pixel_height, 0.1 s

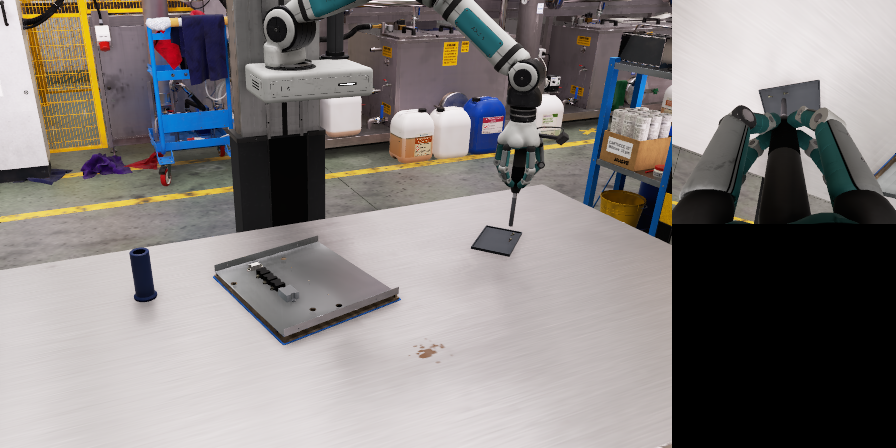R 444 484 1365, 2 100 -3, -100 2 2, 22, tips 0 -20 146, 19 -6 146, 10 15 146, -10 14 145, -18 -5 146. Base. Camera 650, 0 40 91, 100 0 0

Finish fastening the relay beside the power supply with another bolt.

R515182158500498500500t503533475i455513454m476466464r521468469l540511464 B500500500
